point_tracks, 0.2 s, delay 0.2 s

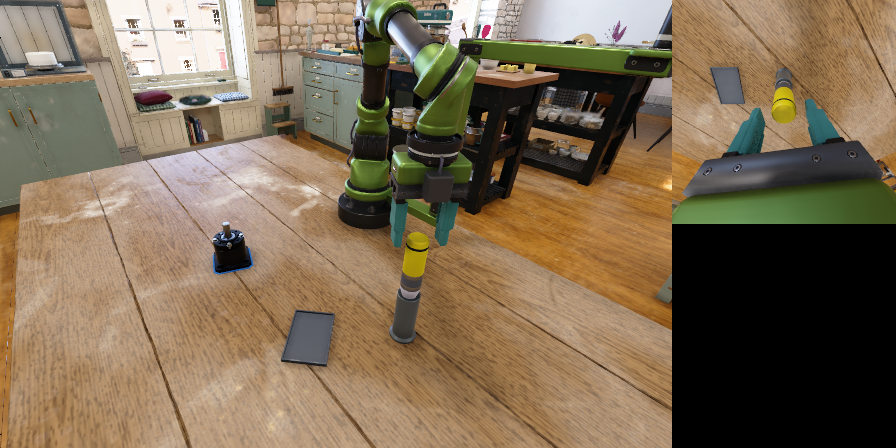R 125 17 502, -1 85 52, 100 -3 6, 58. Camera 494, 1 -85 -52
0: (430.6, 157.8, 0.440)
1: (392.5, 235.0, 0.500)
2: (443.4, 233.3, 0.505)

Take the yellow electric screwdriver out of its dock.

0: (425.5, 187.9, 0.463)
1: (389.8, 258.4, 0.523)
2: (438.5, 256.5, 0.528)
